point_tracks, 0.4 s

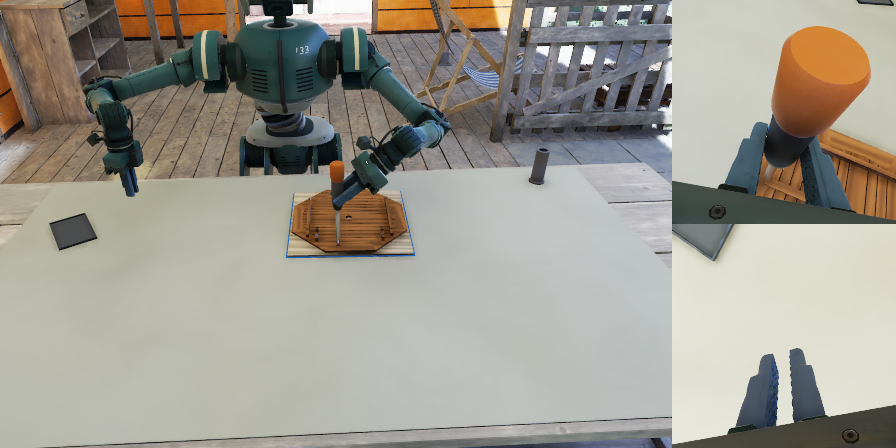R -540 -90 1366, 1 84 55, 14 -55 83, 12. L 5 -65 1244, -77 61 20, -22 -54 81, 29. Base. Camera 793, -1 -83 -55
0: (120.0, 147.5, 1.300)
1: (128.2, 192.0, 1.353)
2: (133.8, 186.0, 1.379)
10: (376.1, 164.7, 1.220)
11: (334.8, 191.0, 1.264)
12: (339.2, 201.1, 1.224)
base: (0.000, 0.000, 0.000)

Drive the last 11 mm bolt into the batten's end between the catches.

0: (120.0, 147.4, 1.300)
1: (128.2, 191.9, 1.353)
2: (133.7, 186.0, 1.380)
10: (376.3, 166.9, 1.224)
11: (336.4, 196.0, 1.256)
12: (338.2, 200.2, 1.239)
